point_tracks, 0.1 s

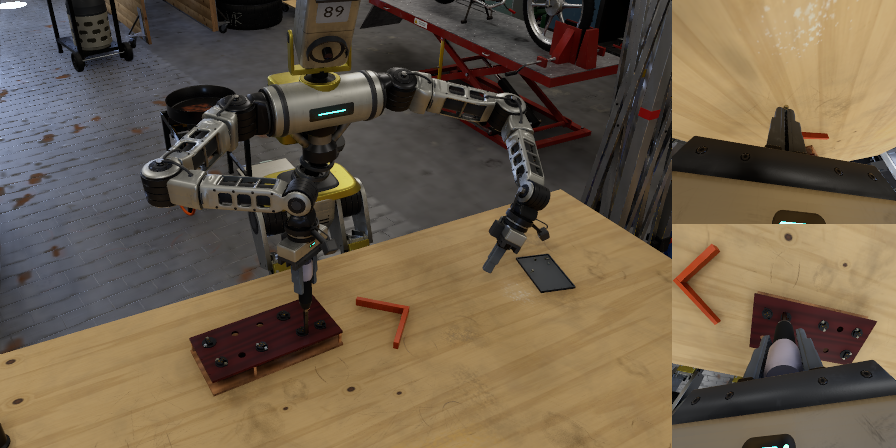R -65 124 1348, 2 85 53, -57 45 -69, 34. L 382 107 1593, -44 84 31, -5 32 -95, 2. Base. Camera 1794, 0 -84 -55
0: (301.5, 234.2, 1.284)
1: (311.9, 275.3, 1.367)
2: (296.4, 288.3, 1.330)
10: (513.1, 225.4, 1.556)
11: (488.4, 267.4, 1.583)
12: (486.9, 264.1, 1.603)
base: (0.000, 0.000, 0.000)

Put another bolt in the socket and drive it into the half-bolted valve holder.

0: (300.9, 232.9, 1.285)
1: (306.4, 278.0, 1.356)
2: (300.9, 282.9, 1.342)
10: (505.7, 227.1, 1.549)
11: (478.0, 267.9, 1.570)
12: (478.1, 266.0, 1.589)
